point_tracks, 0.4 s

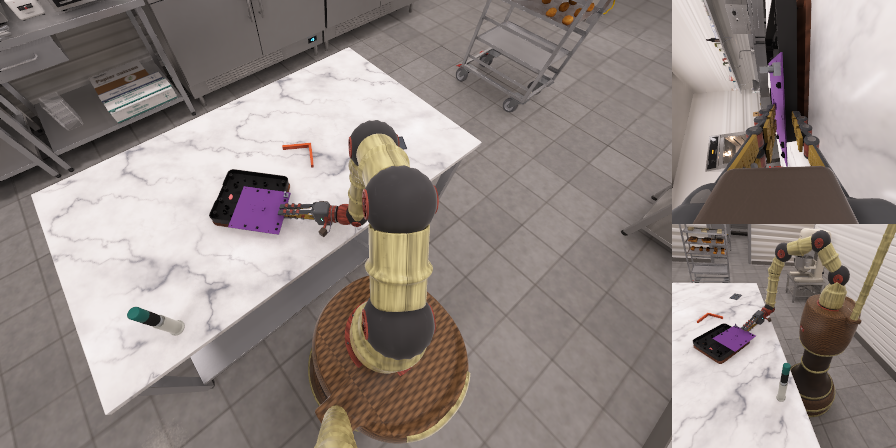R -191 -43 1095, -97 -4 25, 20 50 84, 26. Base. Camera 990, 0 -48 -88
0: (314.8, 212.6, 1.065)
1: (282.8, 208.3, 1.076)
2: (286.9, 214.8, 1.115)
base: (0.000, 0.000, 0.000)

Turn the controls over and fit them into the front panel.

0: (313.8, 212.3, 1.065)
1: (283.1, 210.0, 1.087)
2: (285.0, 212.8, 1.104)
